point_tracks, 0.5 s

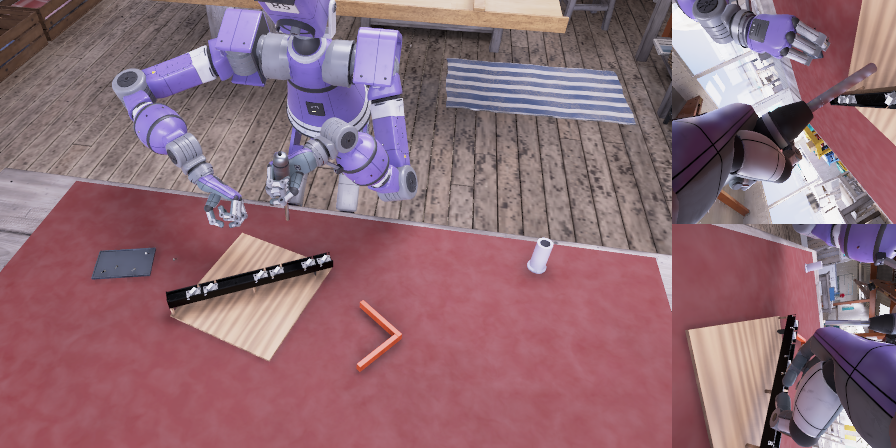R -277 13 1383, -2 100 3, 100 2 -3, 3, tips 18 34 107, 18 60 108, 7 43 74, -10 40 66. L -132 -44 1215, -21 85 -49, 97 10 -23, 0, tips 36 -65 102, 20 -36 70, 6 -35 69, -9 -32 65. Base. Camera 1082, -1 -72 -70
0: (225.8, 180.5, 1.379)
1: (220.6, 228.0, 1.383)
2: (229.6, 228.2, 1.383)
3: (0.018, 0.034, 0.107)
4: (0.018, 0.060, 0.108)
5: (0.007, 0.043, 0.074)
6: (-0.010, 0.040, 0.066)
10: (289.1, 160.2, 1.274)
11: (279.9, 203.4, 1.213)
12: (271.4, 202.5, 1.217)
13: (0.036, -0.065, 0.102)
14: (0.020, -0.036, 0.070)
15: (0.006, -0.035, 0.069)
16: (-0.009, -0.032, 0.065)
base: (0.000, 0.000, 0.000)

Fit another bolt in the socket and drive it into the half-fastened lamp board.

0: (188.7, 191.9, 1.334)
1: (183.6, 233.0, 1.393)
2: (190.8, 236.1, 1.386)
4: (0.018, 0.061, 0.108)
5: (0.007, 0.043, 0.075)
6: (-0.010, 0.040, 0.065)
10: (288.9, 159.6, 1.273)
11: (279.8, 203.0, 1.212)
12: (271.3, 202.2, 1.217)
13: (0.034, -0.071, 0.098)
14: (0.021, -0.043, 0.055)
15: (0.005, -0.044, 0.059)
16: (-0.009, -0.043, 0.053)
